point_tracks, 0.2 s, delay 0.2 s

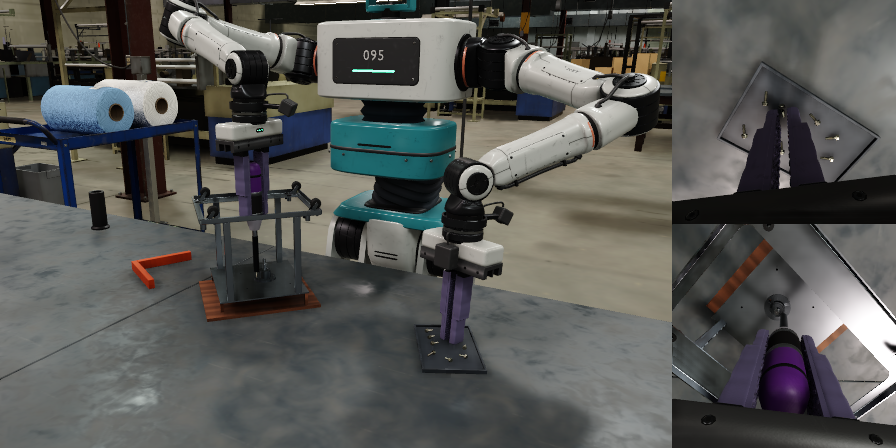R -156 -27 1084, 0 96 29, -59 23 -77, 33. L 192 181 945, -4 97 26, 62 23 -75, 9. Base. Camera 459, 0 -96 -29
0: (249.9, 145.4, 1.049)
1: (262.4, 205.6, 1.104)
2: (242.9, 211.6, 1.063)
10: (458.3, 263.7, 0.914)
11: (457.8, 335.7, 0.934)
12: (444.4, 329.2, 0.955)
base: (0.000, 0.000, 0.000)

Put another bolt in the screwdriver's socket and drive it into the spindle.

0: (249.9, 144.9, 1.049)
1: (260.5, 205.7, 1.100)
2: (244.7, 210.5, 1.067)
10: (458.4, 264.2, 0.914)
11: (455.8, 335.2, 0.937)
12: (446.4, 330.7, 0.952)
